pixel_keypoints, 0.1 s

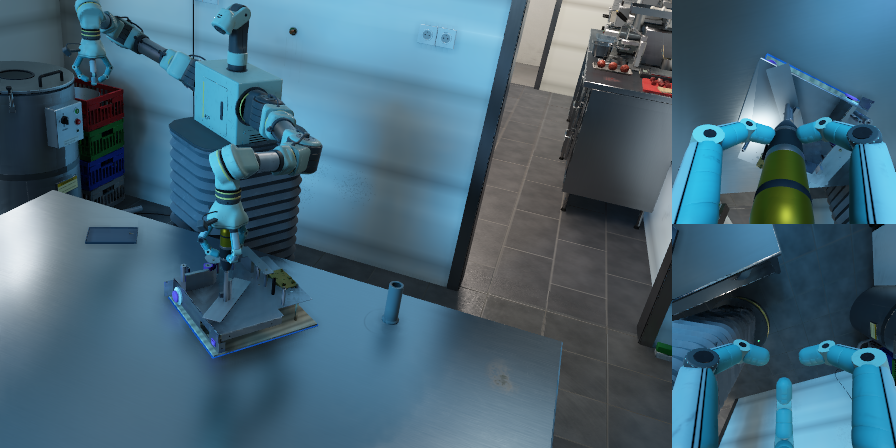R -825 -482 2216, -11 88 45, -33 -46 82, 36, tips 0 -26 133, 23 13 133, -22 13 133. L -262 80 1563, -9 91 41, -100 -8 -3, 28, tips 0 23 132, 17 -9 132, -21 -12 133. Base. Camera 1025, 11 -88 -46

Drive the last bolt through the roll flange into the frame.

R257235499259293497259285501t500500500i501500500m500500500 L393478497385546498399547497t500484489i478512481m524514481 B500500500
